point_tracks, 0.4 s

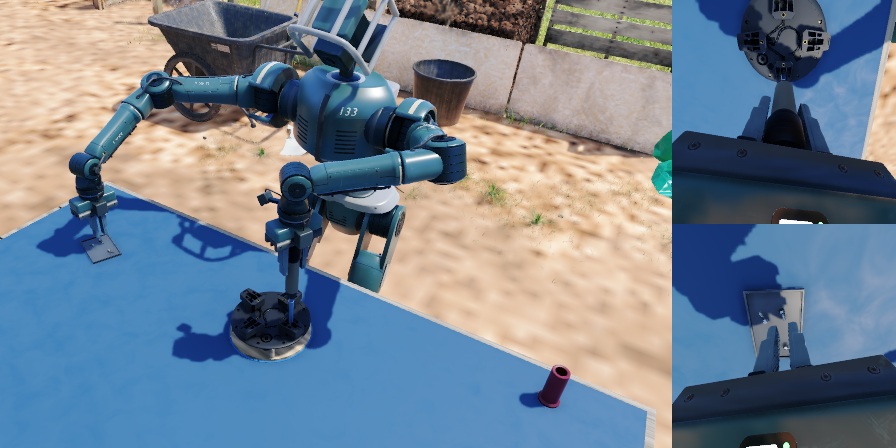R -664 20 1519, -6 82 57, 65 -40 64, 13. L -93 89 1153, -7 82 57, 80 -30 53, 35. Base. Camera 980, 7 -82 -57
0: (90.9, 194.0, 1.450)
1: (93.8, 232.6, 1.508)
2: (104.6, 227.9, 1.529)
10: (293.3, 218.3, 1.084)
11: (302.3, 260.2, 1.167)
12: (280.8, 268.8, 1.139)
base: (0.000, 0.000, 0.000)

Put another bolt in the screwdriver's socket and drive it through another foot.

0: (92.0, 198.0, 1.458)
1: (94.6, 236.1, 1.516)
2: (105.3, 231.4, 1.537)
10: (293.6, 217.5, 1.084)
11: (295.8, 262.2, 1.158)
12: (287.8, 265.3, 1.147)
